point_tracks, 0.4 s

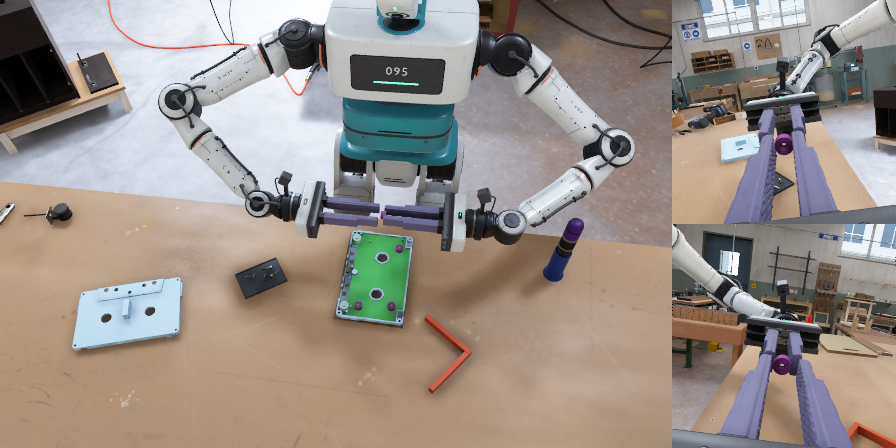R 83 -21 1250, 99 10 -14, -16 80 -58, 27. L 118 -19 1246, -98 -10 14, 17 -79 59, 18. Base. Camera 1210, -5 -60 -80
0: (319.4, 208.7, 1.267)
1: (373.7, 205.5, 1.264)
2: (371.1, 222.0, 1.237)
10: (443.1, 219.9, 1.230)
11: (389.2, 207.9, 1.257)
12: (387.3, 221.2, 1.235)
base: (0.000, 0.000, 0.000)

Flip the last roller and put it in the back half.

0: (323.5, 208.6, 1.267)
1: (377.8, 205.5, 1.264)
2: (375.3, 222.0, 1.236)
10: (443.2, 220.0, 1.230)
11: (388.9, 211.0, 1.252)
12: (387.9, 218.1, 1.241)
